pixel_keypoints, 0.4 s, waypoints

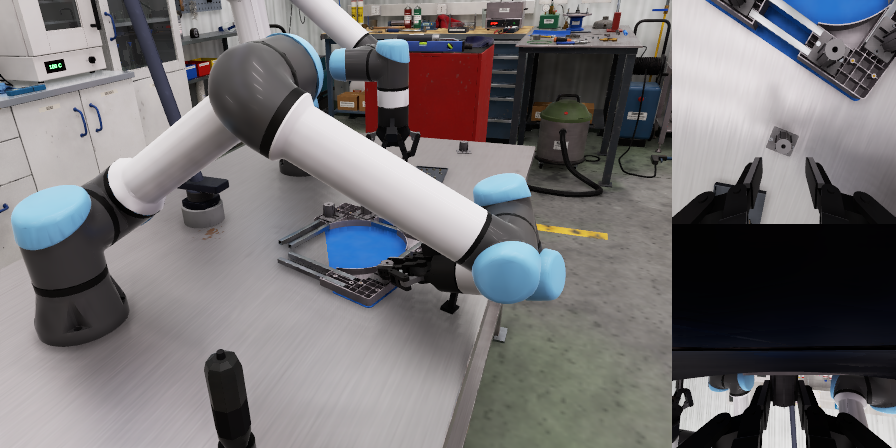R 108 79 932, -72 1 70, -65 35 -68, 27. L 146 -154 1286, 5 90 42, -99 -1 15, 46. Camera 1283, -4 -90 -43

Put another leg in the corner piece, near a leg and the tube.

R619559482571545490551565478 L557360511544428511569428512
